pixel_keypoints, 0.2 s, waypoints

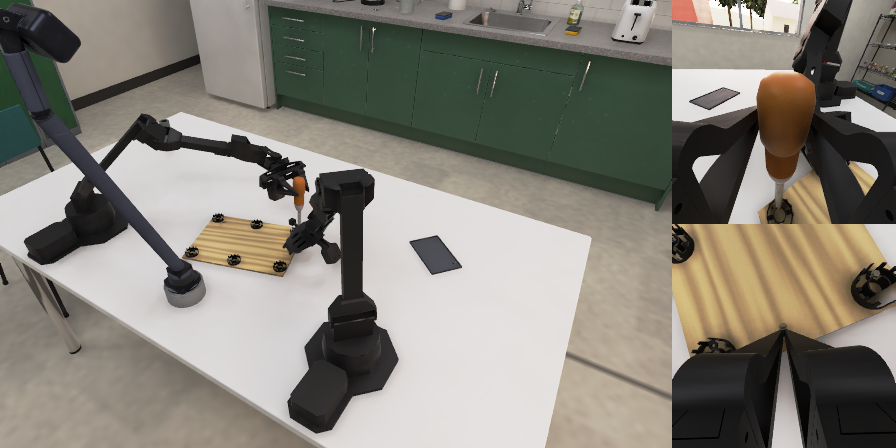R -130 76 1285, -48 50 72, 55 -47 69, 2. L -100 -93 1259, 64 59 -49, -76 37 -53, 37. Camera 1633, 0 -79 -62

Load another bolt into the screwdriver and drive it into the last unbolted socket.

R473507500454539502456535498 L441414497457451499471443495
